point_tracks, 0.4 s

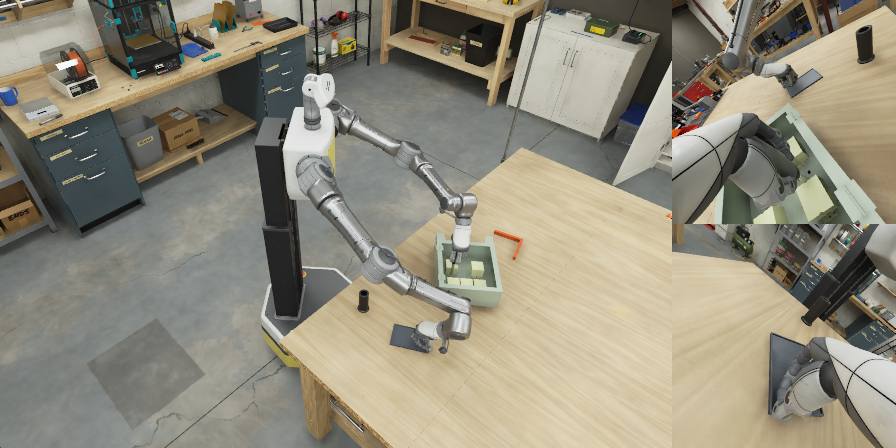R 323 460 1781, 1 74 68, -77 -43 48, 0, tips 19 44 121, 20 57 122, 7 48 69, -11 46 61. L 487 134 1953, 5 68 73, 14 -73 67, 21, tips 16 -31 133, 27 -67 134, 7 -69 133, -11 -46 60. Base. Camera 1554, -1 -74 -68
0: (425.1, 326.9, 1.700)
1: (423.5, 347.3, 1.776)
2: (419.0, 344.3, 1.786)
3: (0.019, 0.044, 0.121)
4: (0.020, 0.057, 0.122)
5: (0.007, 0.048, 0.069)
6: (-0.011, 0.046, 0.061)
10: (457.7, 236.2, 1.866)
11: (453.5, 251.7, 1.967)
12: (453.7, 259.4, 1.940)
13: (0.016, -0.031, 0.133)
14: (0.027, -0.067, 0.134)
15: (0.007, -0.069, 0.133)
16: (-0.011, -0.046, 0.060)
base: (0.000, 0.000, 0.000)

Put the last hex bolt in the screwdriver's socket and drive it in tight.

0: (425.1, 327.2, 1.701)
1: (423.6, 347.5, 1.777)
2: (419.1, 344.5, 1.787)
3: (0.019, 0.047, 0.120)
4: (0.020, 0.054, 0.121)
10: (457.8, 236.1, 1.866)
11: (453.6, 253.1, 1.963)
12: (453.7, 257.9, 1.945)
13: (0.009, -0.065, 0.119)
14: (0.024, -0.054, 0.129)
15: (0.006, -0.052, 0.125)
16: (-0.011, -0.046, 0.061)
